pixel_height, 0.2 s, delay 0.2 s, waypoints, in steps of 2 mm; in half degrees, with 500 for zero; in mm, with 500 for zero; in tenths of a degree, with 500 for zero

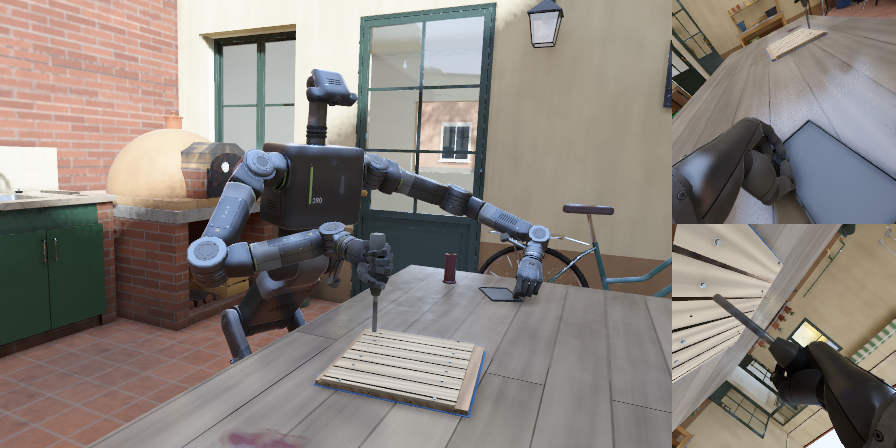R 94 260 1038, -4 9 -99, 99 14 -2, 0, tips 35 63 102, 20 36 69, 5 35 70, -9 31 65, -21 30 62. L 573 436 1525, -25 97 1, 30 7 95, 1, tips 18 -35 107, 19 -58 108, 7 -43 74, -10 -40 66, -21 -39 60. Base. Camera 1198, 0 14 99, 100 -3 0

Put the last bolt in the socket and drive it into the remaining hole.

R376277469501500500500t499502499i502510487m500507487r498512489l499511484 L514299380500498500499t499497500i500508499m500500500r500500500l500500500 B500500500
